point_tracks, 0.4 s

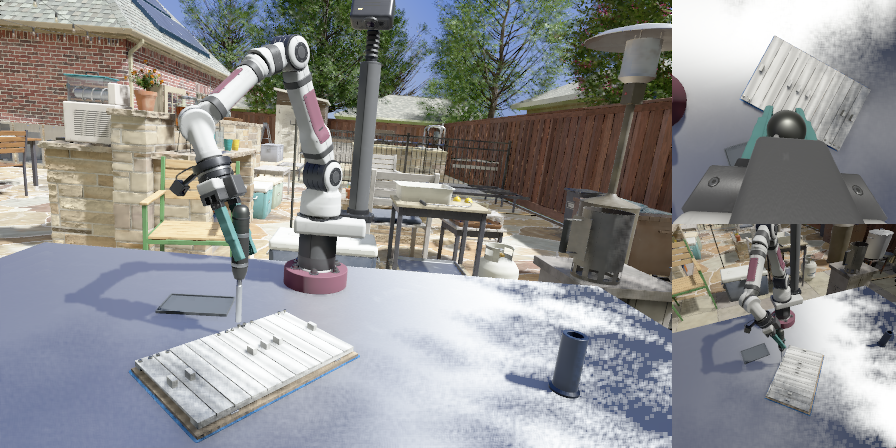R -168 50 762, 34 94 5, -33 17 -93, 31. Camera 396, 7 -97 -21
0: (220.0, 188.2, 0.756)
1: (250.6, 246.9, 0.786)
2: (235.7, 253.4, 0.739)

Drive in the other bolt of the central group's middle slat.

0: (220.9, 195.0, 0.760)
1: (247.1, 255.0, 0.776)
2: (241.3, 257.7, 0.757)
